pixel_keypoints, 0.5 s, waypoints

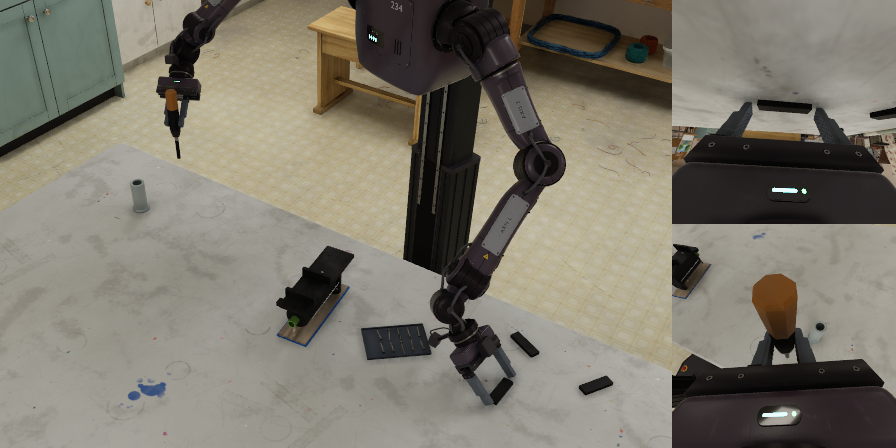R -439 -277 2148, -10 97 -22, -99 -8 8, 28. L 351 349 1711, 55 83 8, 62 -47 63, 90. Base. Camera 1332, 1 -79 -61

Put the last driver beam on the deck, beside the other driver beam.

R345285500342346500335346499 L631671500666728490653750511 B500500500
